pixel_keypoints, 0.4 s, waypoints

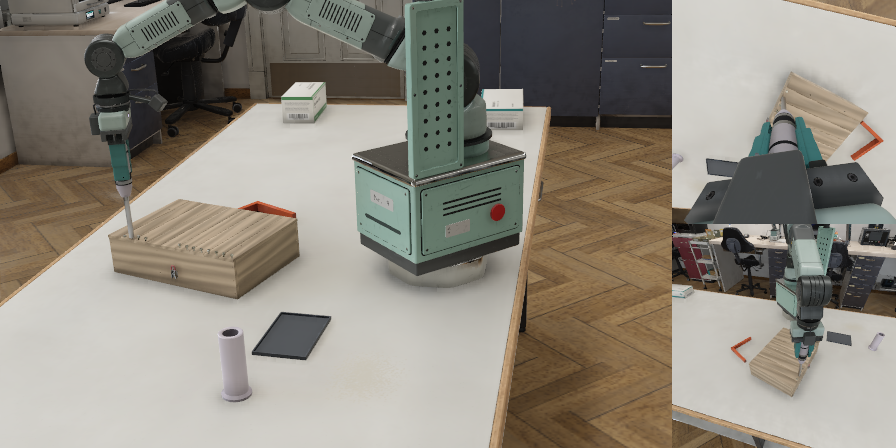R -412 -103 1802, 5 93 37, -10 -36 93, 32. Camera 772, -5 -93 -37

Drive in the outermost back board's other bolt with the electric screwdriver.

R280333501288425510289421493
